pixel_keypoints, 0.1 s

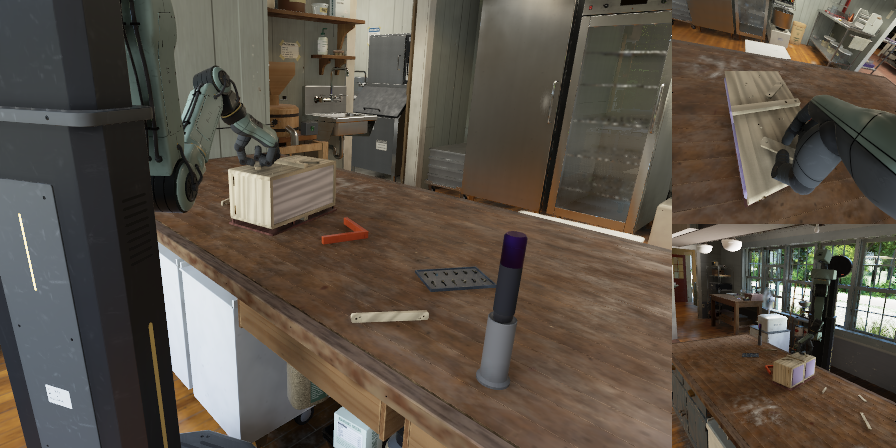R -216 -158 1242, -16 80 57, 97 2 25, 3, tips 23 39 129, 24 69 131, 8 53 79, -13 51 71. Base. Camera 425, 2 -95 -32

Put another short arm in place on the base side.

R425355500420415501425414499t500503499i501497499m500500499r499500500
